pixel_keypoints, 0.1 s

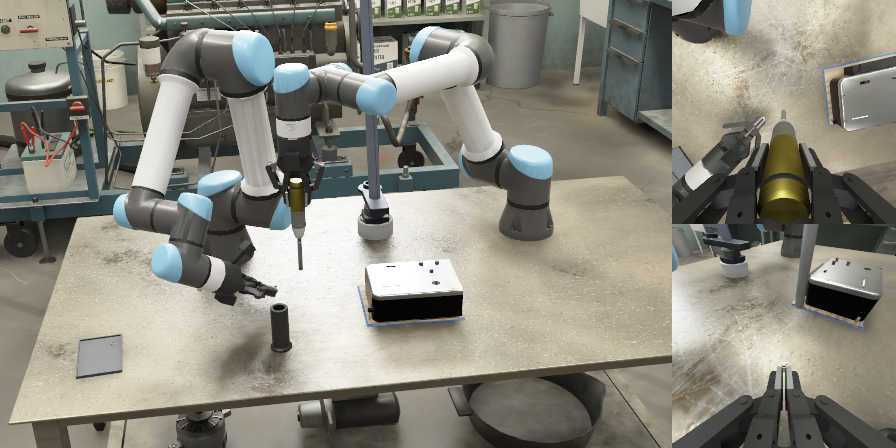R -162 154 1977, 71 26 65, 58 30 -75, 2. L -87 -63 1917, 3 91 42, 99 2 -12, 37. Camera 1045, -3 -90 -43

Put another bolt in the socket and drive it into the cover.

R402575513444587506447591508 L458382500471457500450456499
